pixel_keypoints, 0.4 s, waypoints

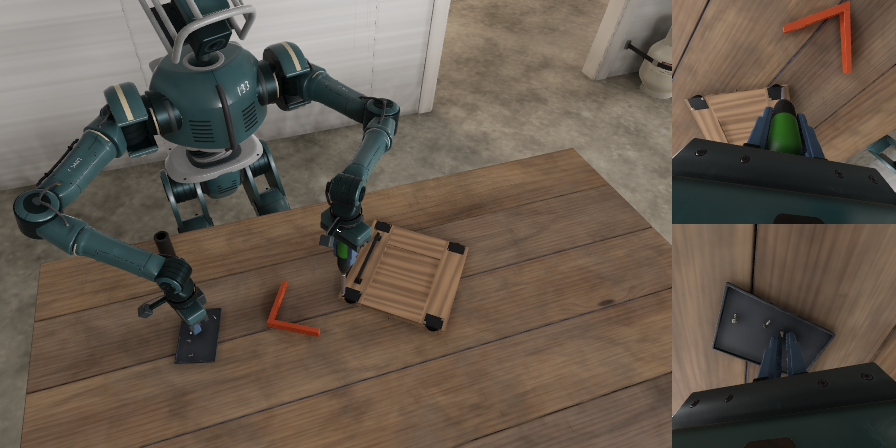R -347 251 1222, 0 68 74, -67 -55 50, 9. L 20 74 1174, -1 69 73, -74 -50 46, 32. Base. Camera 1847, 0 -68 -73

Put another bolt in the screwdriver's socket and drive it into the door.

R348612504362660502355645505 L509495503504544496511550509 B500500500
